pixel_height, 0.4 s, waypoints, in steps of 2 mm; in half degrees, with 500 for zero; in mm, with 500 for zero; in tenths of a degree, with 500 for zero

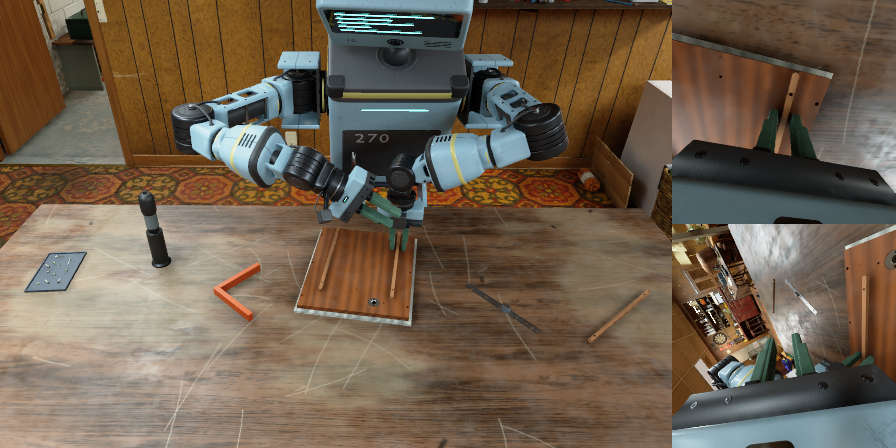R 114 604 912, 86 49 -12, -47 87 17, 23. L 156 796 1073, 1 100 -1, 99 -1 -17, 18. Base. Camera 1587, 0 56 83, 100 0 0

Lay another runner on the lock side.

R390216492 L397240401500500500501 B500500500
